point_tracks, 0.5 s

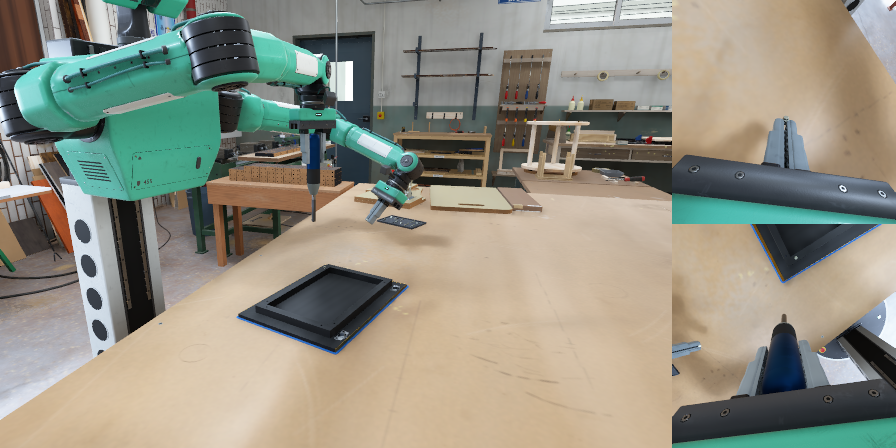R -57 -166 1010, 0 96 27, -78 17 -60, 34. L 110 -15 1265, -60 80 3, -50 -40 77, 2. Base. Camera 391, 0 -96 -28
0: (311.8, 107.8, 0.977)
1: (321.0, 156.6, 1.026)
2: (303.5, 158.1, 0.993)
10: (392.5, 187.8, 1.262)
11: (367.8, 217.0, 1.273)
12: (371.7, 219.7, 1.257)
base: (0.000, 0.000, 0.000)

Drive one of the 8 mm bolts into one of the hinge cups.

0: (311.7, 107.3, 0.977)
1: (315.6, 156.6, 1.015)
2: (309.0, 157.1, 1.003)
10: (378.5, 200.8, 1.188)
11: (344.0, 222.2, 1.182)
12: (347.0, 225.0, 1.164)
